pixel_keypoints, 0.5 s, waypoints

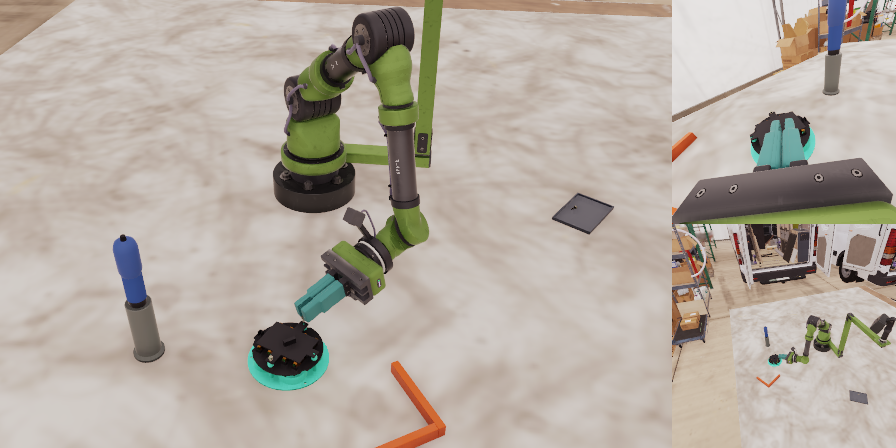R -45 129 1047, -74 56 -37, -64 -45 62, 6. Camera 787, 0 -81 -59

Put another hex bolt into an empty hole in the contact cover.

R527558501473631504466621501
